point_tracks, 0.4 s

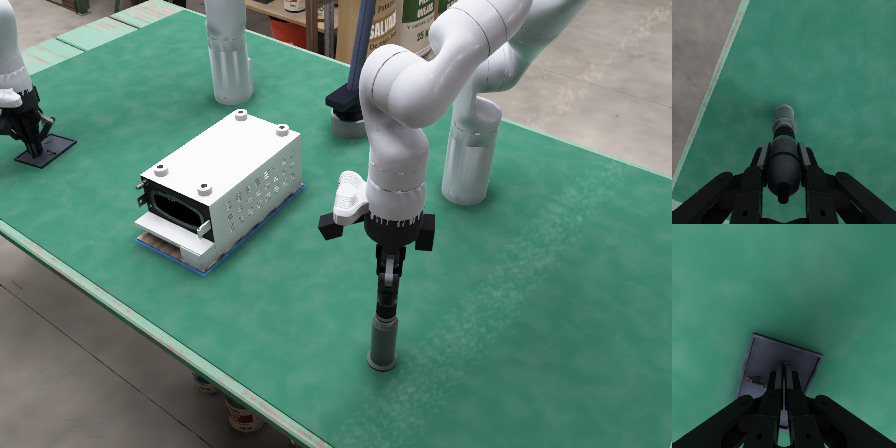R -666 -173 1420, -1 76 65, -100 -6 6, 2. L 73 83 906, -1 76 66, 11 -65 75, 29. Camera 826, 1 -76 -65
0: (15.6, 96.2, 1.342)
1: (37.6, 144.8, 1.420)
2: (28.0, 144.3, 1.421)
10: (392.5, 217.1, 0.827)
11: (387.9, 269.7, 0.924)
12: (386.0, 295.0, 0.887)

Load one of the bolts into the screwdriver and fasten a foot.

0: (15.4, 93.4, 1.339)
1: (37.3, 142.2, 1.417)
2: (28.4, 141.8, 1.418)
10: (392.5, 216.9, 0.827)
11: (387.3, 277.0, 0.913)
12: (386.5, 287.2, 0.898)
